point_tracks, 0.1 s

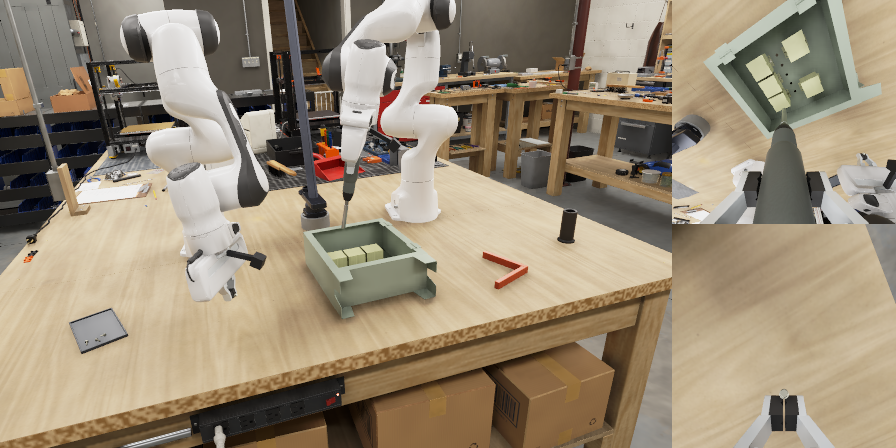R -232 150 971, 24 91 32, -22 37 -90, 2. L 40 -144 1098, -12 90 41, -16 39 -91, 37. Camera 582, -5 -93 -37
0: (210.0, 242.3, 0.933)
1: (230.6, 289.4, 0.981)
2: (226.3, 294.5, 0.962)
10: (357.8, 115.5, 1.048)
11: (349.7, 167.6, 1.072)
12: (352.5, 161.4, 1.123)

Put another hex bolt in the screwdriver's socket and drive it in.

0: (209.9, 242.4, 0.933)
1: (230.4, 289.6, 0.980)
2: (226.3, 294.4, 0.962)
10: (355.8, 124.7, 1.006)
11: (341.2, 176.7, 1.035)
12: (345.0, 171.3, 1.077)
